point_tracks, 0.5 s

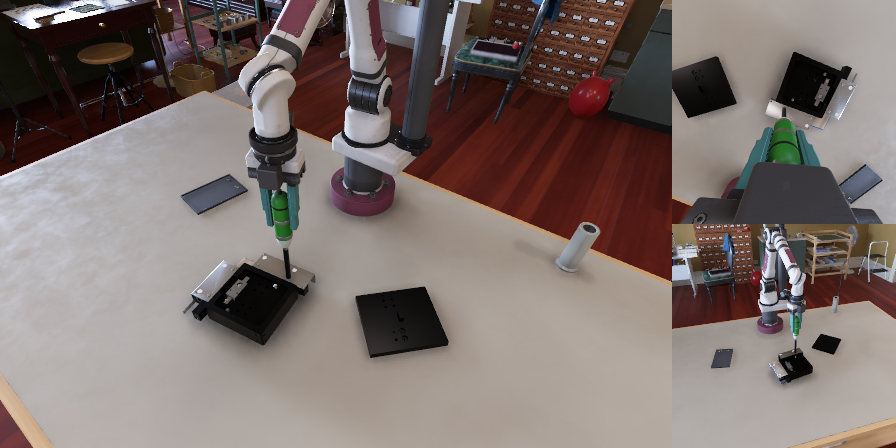R -92 -6 667, -1 73 69, -98 -15 14, 31. Camera 652, 1 -73 -68
0: (275.3, 161.5, 0.584)
1: (295.8, 221.5, 0.664)
2: (267.6, 217.2, 0.671)

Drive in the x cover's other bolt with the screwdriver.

0: (275.5, 163.5, 0.588)
1: (287.1, 221.6, 0.669)
2: (276.1, 219.9, 0.672)
